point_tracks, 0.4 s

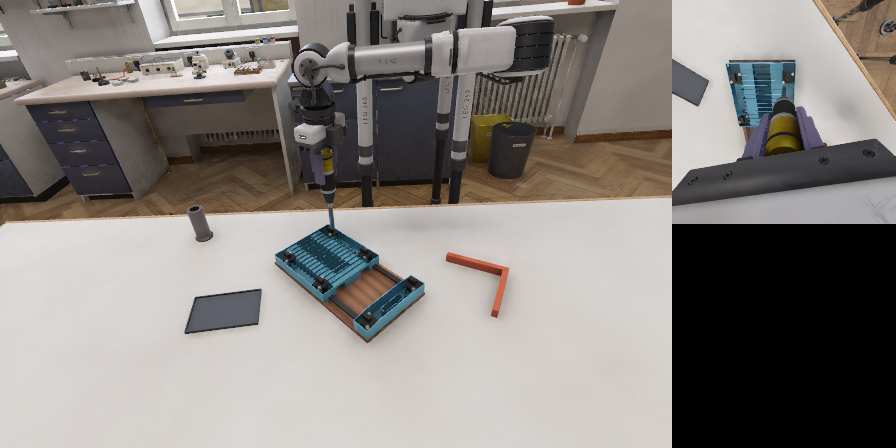R -21 -108 781, 9 81 58, 59 -51 63, 33. Base. Camera 573, -8 -81 -58
0: (318.8, 119.5, 0.711)
1: (317.7, 178.7, 0.764)
2: (332.4, 168.2, 0.797)
base: (0.000, 0.000, 0.000)

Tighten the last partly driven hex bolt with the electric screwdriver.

0: (318.4, 119.9, 0.713)
1: (322.0, 175.5, 0.776)
2: (327.5, 171.7, 0.788)
